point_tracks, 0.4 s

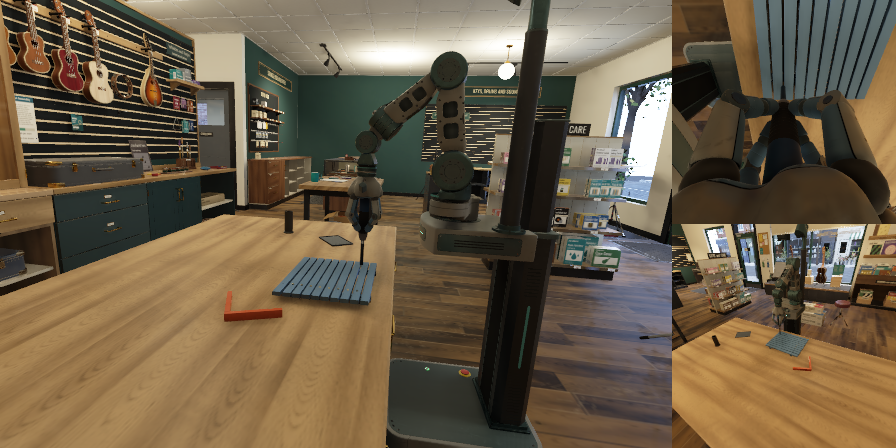R 87 7 1134, -5 98 21, -57 -20 80, 24, tips 0 -23 155, 21 0 155, 0 21 155, -23 0 156. Base. Camera 398, 4 -98 -21
0: (364.6, 187.7, 1.108)
1: (366.7, 226.5, 1.116)
2: (358.0, 223.6, 1.151)
3: (0.000, -0.023, 0.155)
4: (0.021, 0.000, 0.155)
5: (0.000, 0.021, 0.155)
6: (-0.023, 0.000, 0.156)
base: (0.000, 0.000, 0.000)

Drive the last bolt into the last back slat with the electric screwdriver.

0: (364.6, 188.3, 1.109)
1: (365.2, 226.7, 1.122)
2: (359.3, 224.7, 1.146)
3: (0.001, -0.010, 0.149)
4: (-0.007, 0.002, 0.138)
5: (0.004, -0.004, 0.140)
6: (0.004, 0.002, 0.141)
